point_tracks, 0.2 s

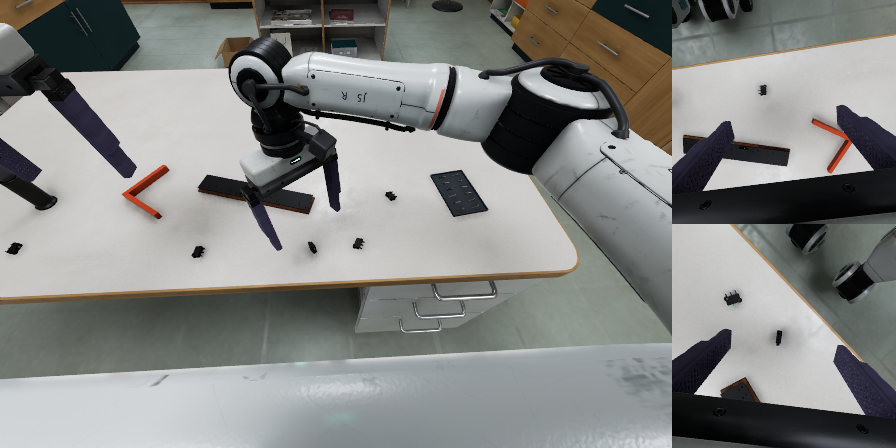R -56 -3 487, 11 66 74, -77 53 -36, 128. L -375 -80 367, 0 56 83, -100 4 -3, 128. Base. Camera 529, 0 -56 -83
0: (290.9, 170.4, 0.398)
1: (335.3, 202.0, 0.514)
2: (272.6, 242.7, 0.461)
10: (-22.0, 83.1, 0.267)
11: (22.1, 169.3, 0.364)
12: (127.6, 165.6, 0.369)
base: (0.000, 0.000, 0.000)

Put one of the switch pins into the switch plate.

0: (291.2, 171.8, 0.401)
1: (327.7, 207.9, 0.509)
2: (282.2, 237.5, 0.471)
